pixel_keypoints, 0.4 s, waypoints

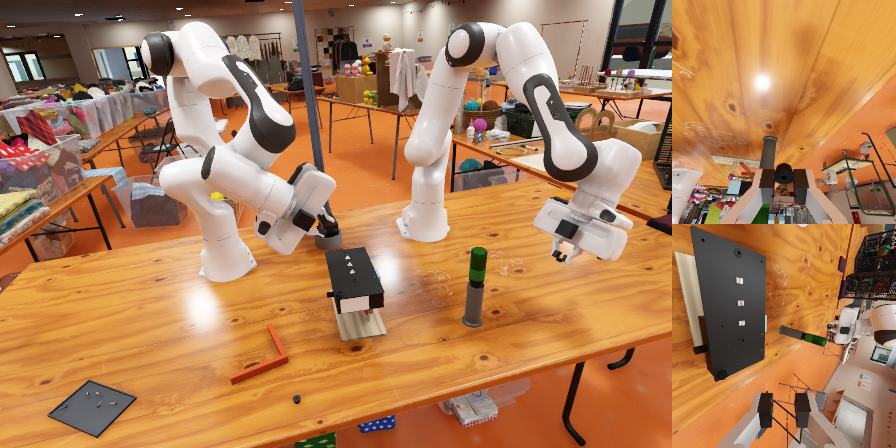R -26 4 843, 80 45 41, 56 -80 -21, 18. L 554 76 914, -36 90 26, 41 40 -82, 15. Camera 651, -7 -90 -43

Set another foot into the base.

R436480550487494533489471526 L719461498694528492685520486
